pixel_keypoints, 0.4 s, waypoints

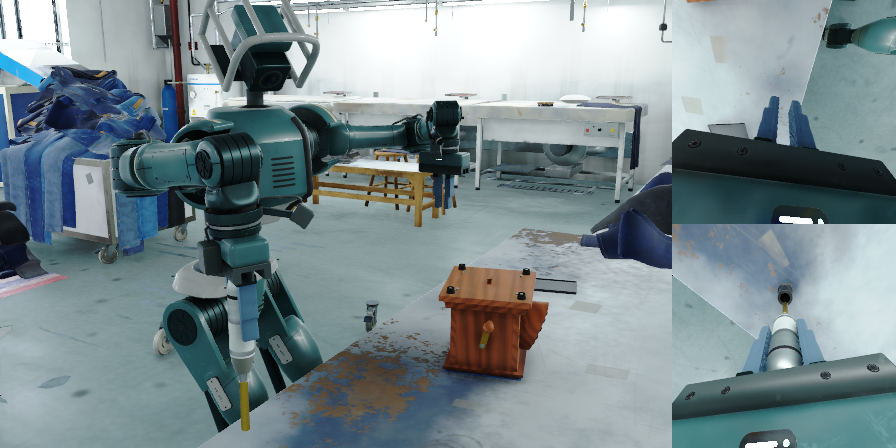R -114 126 878, 6 97 25, 42 20 -88, 31. L 254 -50 1661, 1 97 23, -82 -12 56, 14. Base. Camera 623, -2 -97 -24

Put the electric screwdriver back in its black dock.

R400525503406658488412666519 L607392500 B500500500
